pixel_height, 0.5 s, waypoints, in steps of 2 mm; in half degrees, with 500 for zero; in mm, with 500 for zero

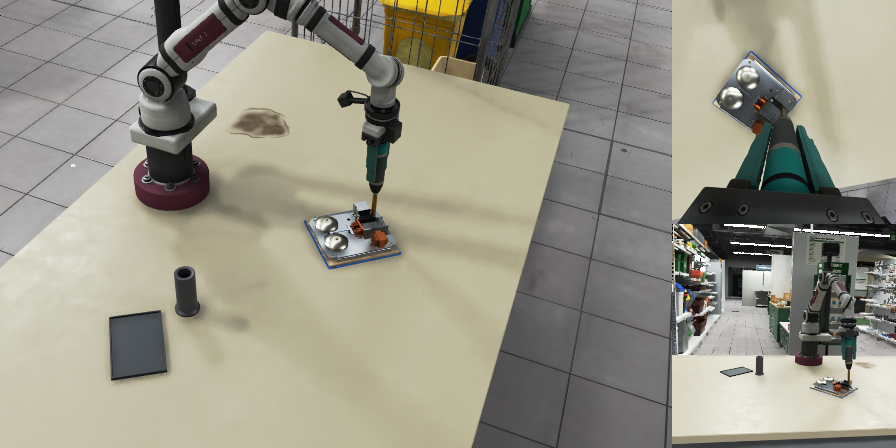R 148 902 1262, 4 100 9, 55 -10 83, 35. Camera 1820, 4 64 77, 100 -7 0

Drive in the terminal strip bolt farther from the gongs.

R374174453512498496466
